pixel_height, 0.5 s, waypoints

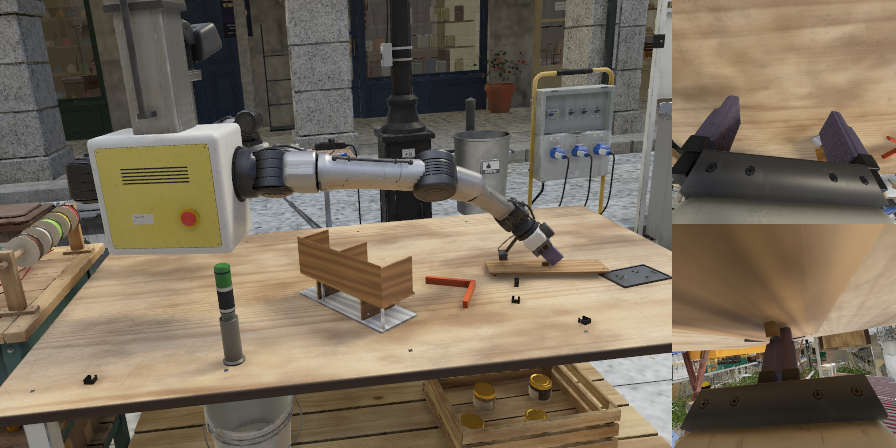R 564 592 1435, 68 72 -13, 18 0 98, 0. L -276 376 1715, 1 100 0, 99 -1 -14, 94. Base. Camera 629, -2 30 95, 100 6 0

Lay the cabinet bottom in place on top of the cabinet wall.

R541260024501499502501 L255176252500500500500 B500500500
